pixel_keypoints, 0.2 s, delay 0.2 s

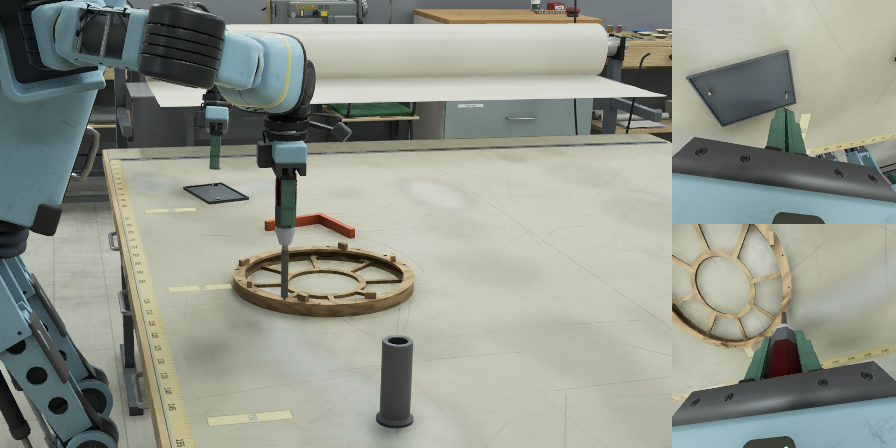R -78 -16 1691, -2 96 28, 17 28 -95, 32. L -267 -131 2380, -6 100 -1, 9 0 -100, 2. Base. Camera 620, 2 -96 -28

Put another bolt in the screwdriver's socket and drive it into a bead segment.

R450375500448485491450490509 L400329489393407480396410477
